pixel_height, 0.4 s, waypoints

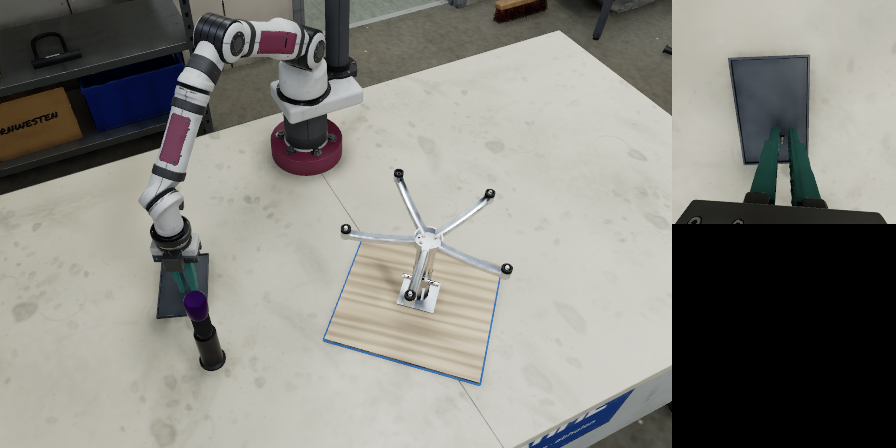R -288 987 704, 1 100 0, 100 -1 -2, 11. Camera 1014, 0 75 66, 100 0 0

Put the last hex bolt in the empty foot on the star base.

R188288018500500500500
